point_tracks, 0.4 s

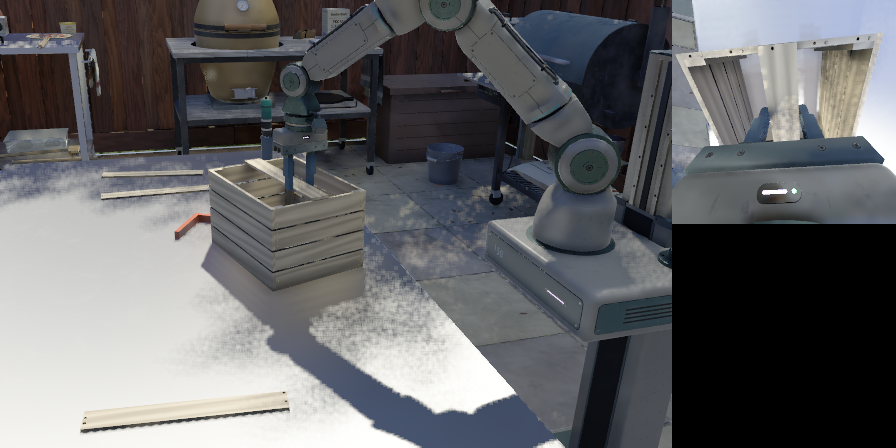R -80 -90 1461, -3 93 37, -83 18 -53, 42. Base. Camera 662, 2 -93 -37
0: (299.3, 127.5, 1.417)
1: (310.5, 179.5, 1.477)
2: (286.2, 183.6, 1.444)
base: (0.000, 0.000, 0.000)

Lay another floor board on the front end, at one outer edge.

0: (299.3, 127.8, 1.417)
1: (313.3, 179.3, 1.481)
2: (283.1, 184.4, 1.441)
